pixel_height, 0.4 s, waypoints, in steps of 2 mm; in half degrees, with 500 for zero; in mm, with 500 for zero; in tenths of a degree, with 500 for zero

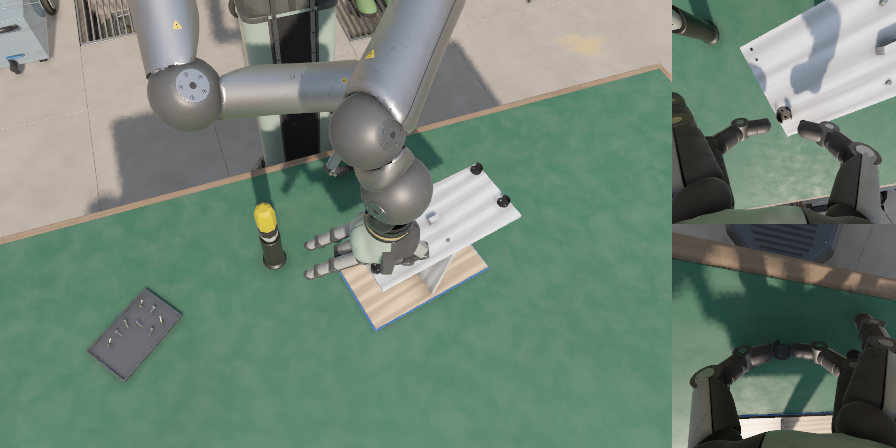R 52 849 617, 3 100 2, 84 -3 55, 15, tips 0 -20 129, 23 82 143, 0 13 131, -23 83 143. L 76 655 303, 1 100 9, 100 -2 1, 27, tips 0 23 129, 23 -103 129, 0 -21 130, -23 -102 129. Base. Camera 1634, 2 87 49, 100 -2 0

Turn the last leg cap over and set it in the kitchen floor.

R351167393500501500485t500503499i500500500m500495498r500500500 L377261489500500500503t500502500i500500500m500497500r500500500 B500500500
